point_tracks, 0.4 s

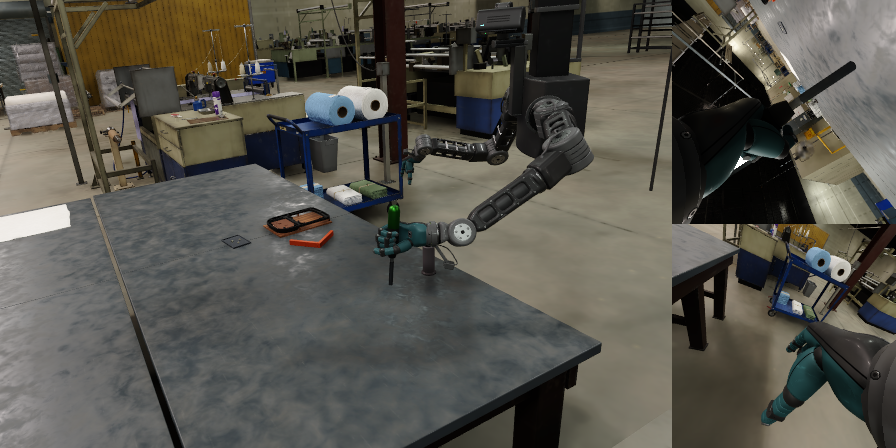R 334 -219 2407, -12 91 40, -20 -42 88, 70, tips 15 -12 123, 15 102 125, 6 44 74, -10 40 66. L 99 59 1274, -83 26 -49, 55 27 -79, 0, tips 35 -63 103, 20 -37 68, 5 -37 68, -10 -34 62. Base. Camera 772, -8 -93 -36
0: (409.0, 153.1, 2.358)
1: (407.8, 180.5, 2.367)
2: (401.6, 174.1, 2.447)
3: (0.015, -0.012, 0.123)
4: (0.015, 0.102, 0.125)
5: (0.006, 0.044, 0.074)
6: (-0.010, 0.040, 0.066)
10: (409.9, 233.6, 1.333)
11: (376.5, 247.5, 1.266)
12: (371.7, 245.1, 1.282)
13: (0.035, -0.063, 0.103)
14: (0.020, -0.037, 0.068)
15: (0.005, -0.037, 0.068)
16: (-0.010, -0.034, 0.062)
base: (0.000, 0.000, 0.000)

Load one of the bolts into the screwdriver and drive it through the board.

0: (409.1, 153.2, 2.358)
1: (407.8, 180.6, 2.366)
2: (401.6, 174.2, 2.446)
4: (0.015, 0.105, 0.124)
10: (409.9, 233.2, 1.332)
11: (376.5, 247.3, 1.265)
12: (371.6, 245.0, 1.281)
13: (0.034, -0.065, 0.103)
14: (0.020, -0.047, 0.057)
15: (0.006, -0.046, 0.059)
16: (-0.010, -0.041, 0.052)
base: (0.104, 0.075, 0.085)
